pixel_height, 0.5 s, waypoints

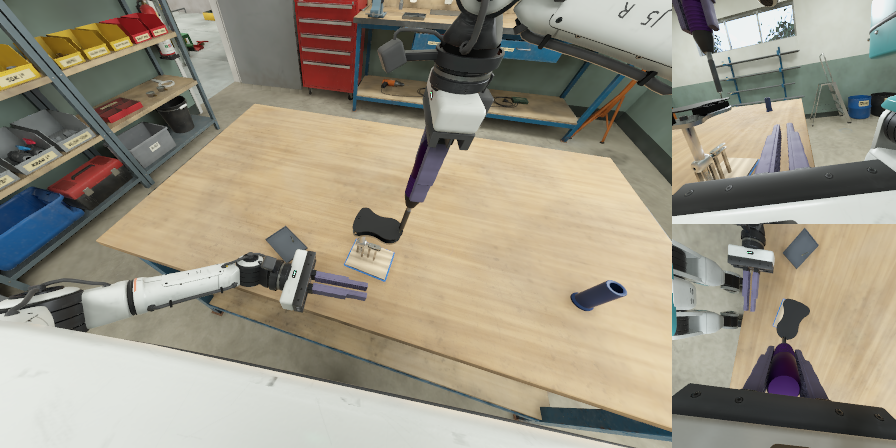R 147 275 301, 1 100 1, 18 -1 98, 37. L 57 486 189, 98 5 -18, -18 0 -98, 11. Base. Head 10 52. Camera 584, 0 79 61, 100 0 0

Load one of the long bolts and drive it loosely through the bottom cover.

R415189299500500500490 L360290098 B500500500 E499500
